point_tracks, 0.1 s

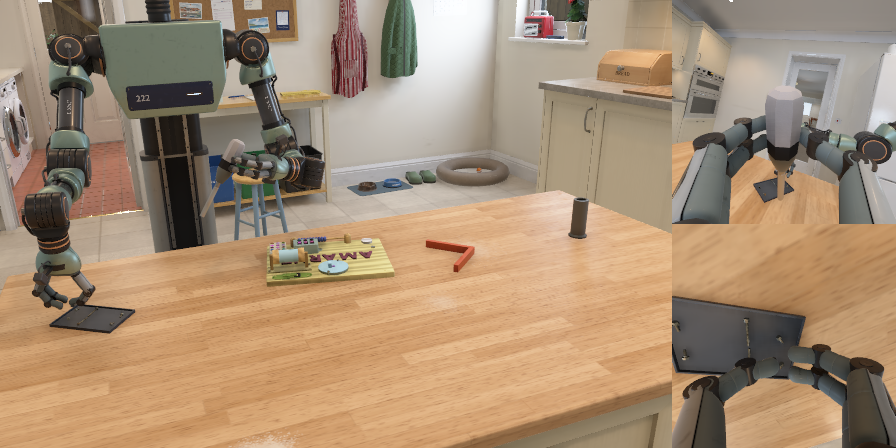R -584 178 1297, -4 88 47, -100 -5 1, 8, tips 0 -14 129, 12 12 131, -12 12 131. L -240 -145 1368, -74 -6 -67, -59 -41 69, 27, tips 0 22 144, 12 -23 146, -12 -22 146. Base. Camera 617, -4 -94 -34
0: (56.8, 257.6, 1.240)
1: (73.3, 305.0, 1.297)
2: (60.4, 304.3, 1.298)
3: (0.000, -0.014, 0.129)
4: (0.012, 0.012, 0.131)
5: (-0.012, 0.012, 0.131)
10: (273.1, 166.1, 1.448)
11: (225.9, 156.4, 1.385)
12: (235.6, 163.4, 1.352)
13: (0.000, 0.022, 0.144)
14: (0.012, -0.023, 0.146)
15: (-0.012, -0.022, 0.146)
base: (0.000, 0.000, 0.000)

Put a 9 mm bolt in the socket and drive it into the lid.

0: (56.8, 257.7, 1.240)
1: (73.4, 305.1, 1.297)
2: (60.4, 304.4, 1.297)
4: (0.012, 0.011, 0.131)
10: (273.1, 165.9, 1.448)
11: (227.4, 157.2, 1.379)
12: (234.0, 162.0, 1.357)
13: (0.000, -0.009, 0.129)
14: (0.012, 0.002, 0.137)
15: (-0.012, 0.003, 0.136)
